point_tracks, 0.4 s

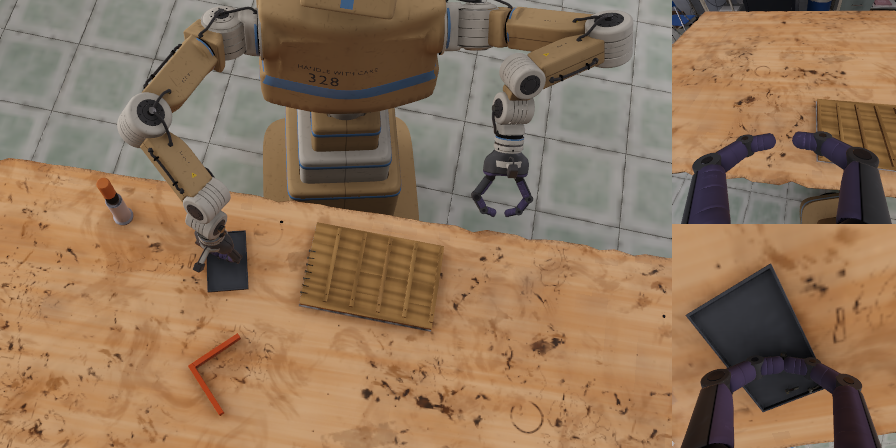R -276 75 1830, -2 36 93, -91 -39 13, 0, tips 0 -7 130, 0 6 130. L 350 -15 1637, -4 94 35, -100 -4 0, 17, tips 0 17 130, 0 -16 130. Base. Camera 1742, 2 -37 -93
0: (212.7, 237.1, 1.718)
1: (223.0, 256.0, 1.828)
2: (215.6, 252.7, 1.831)
3: (0.000, -0.007, 0.130)
4: (0.000, 0.006, 0.130)
10: (505.5, 161.8, 1.595)
11: (490.3, 215.6, 1.637)
12: (507.4, 216.4, 1.637)
13: (0.000, 0.017, 0.130)
14: (0.000, -0.016, 0.130)
base: (0.000, 0.000, 0.000)

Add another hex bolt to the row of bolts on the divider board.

0: (223.8, 232.1, 1.696)
1: (235.4, 251.9, 1.806)
2: (228.7, 247.4, 1.810)
3: (0.000, -0.006, 0.128)
4: (0.000, 0.004, 0.128)
10: (505.6, 161.8, 1.595)
11: (490.3, 215.6, 1.637)
12: (507.5, 216.3, 1.637)
